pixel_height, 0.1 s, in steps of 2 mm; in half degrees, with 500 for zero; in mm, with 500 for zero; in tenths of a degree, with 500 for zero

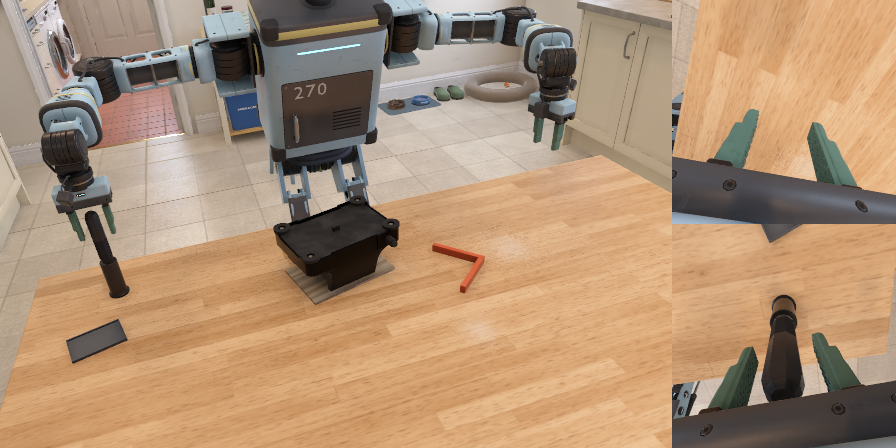R -592 613 1009, 1 100 -1, -94 0 -34, 56. L 514 598 1297, 1 100 0, 46 0 -89, 51. Base. Camera 1550, -4 53 85, 100 7 0

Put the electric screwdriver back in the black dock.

R092221482500500500500 L545141476499500500500 B500500500
